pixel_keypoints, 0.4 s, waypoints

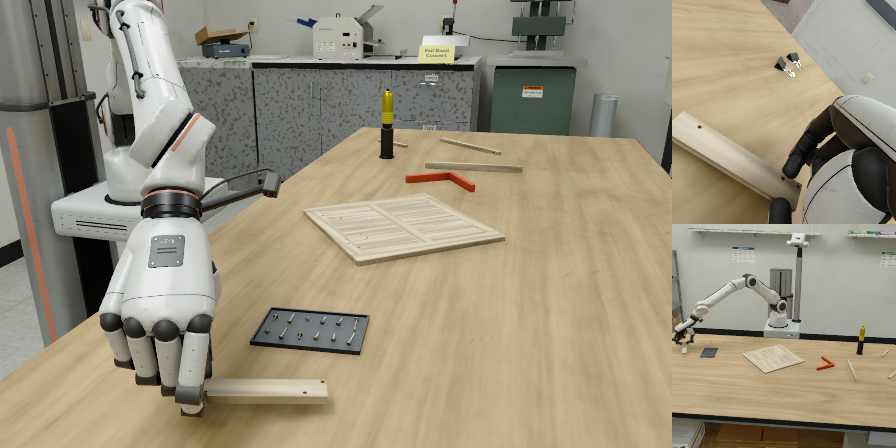R -149 187 611, 2 95 31, 11 31 -94, 13, tips 24 42 154, 25 89 156, 9 64 89, -14 60 80, -31 59 72. Base. Camera 1167, -1 -94 -34

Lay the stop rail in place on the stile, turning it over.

R350587491361732483360748502t501508497i501492497m500500500r500501500l501500500 B500500500
